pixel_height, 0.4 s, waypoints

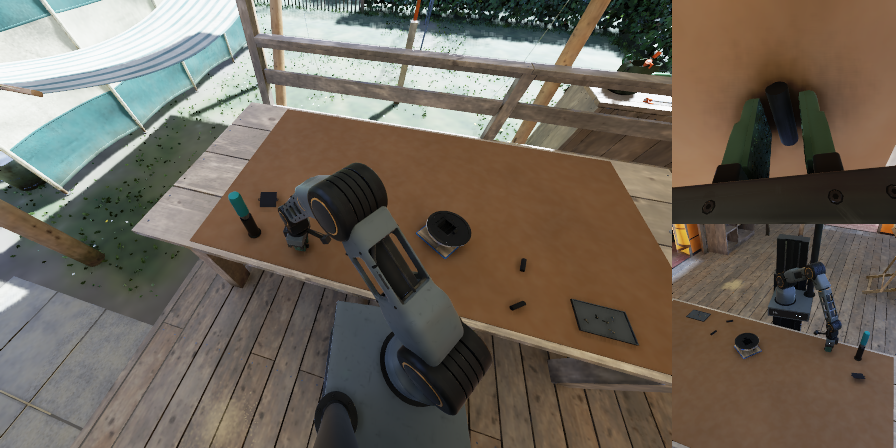R -124 719 399, 0 100 0, -19 0 -98, 25. Base. Head 8 56. Camera 736, 0 83 56, 100 0 0

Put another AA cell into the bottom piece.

R301243017500500500475
